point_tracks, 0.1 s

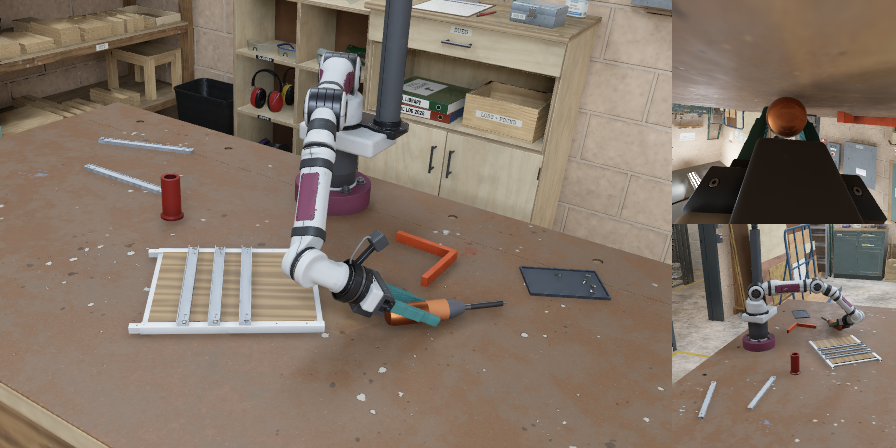R 153 148 1201, 82 35 45, -26 -46 85, 37. Camera 690, 6 -89 -46
0: (368.4, 288.5, 1.147)
1: (431.9, 320.4, 1.176)
2: (419.3, 301.5, 1.225)

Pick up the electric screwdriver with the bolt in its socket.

0: (368.6, 286.9, 1.146)
1: (427.9, 312.6, 1.191)
2: (423.5, 306.0, 1.208)
